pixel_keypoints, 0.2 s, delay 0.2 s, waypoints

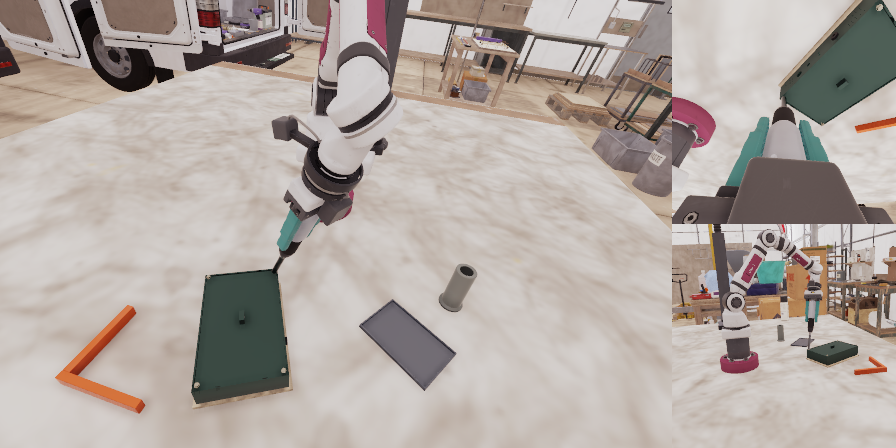R -64 19 482, -37 52 77, -68 40 -61, 34. Camera 1258, 10 -78 -62

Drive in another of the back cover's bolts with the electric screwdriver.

R490449485465513468456521511
